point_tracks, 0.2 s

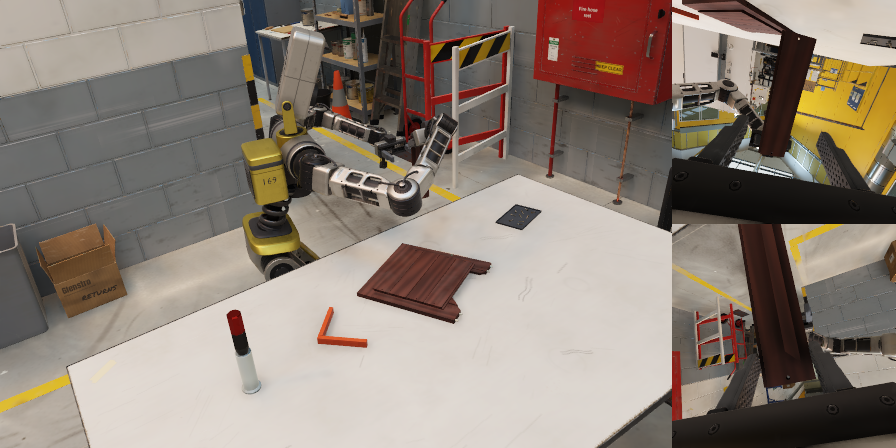R 278 -272 1854, -20 8 98, -94 26 -22, 57. L 241 -246 2012, 38 43 -82, 92 -28 28, 80. Base. Camera 982, -11 -87 -49
0: (432.6, 132.3, 1.737)
1: (429.5, 138.1, 1.862)
2: (408.4, 143.4, 1.845)
10: (386.7, 144.1, 2.110)
11: (414.1, 151.1, 2.026)
12: (389.5, 158.1, 1.998)
base: (0.000, 0.000, 0.000)

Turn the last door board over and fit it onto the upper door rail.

0: (432.3, 131.9, 1.741)
1: (427.8, 137.9, 1.865)
2: (409.4, 142.1, 1.850)
10: (390.3, 146.8, 2.085)
11: (418.2, 153.7, 2.000)
12: (393.3, 160.5, 1.972)
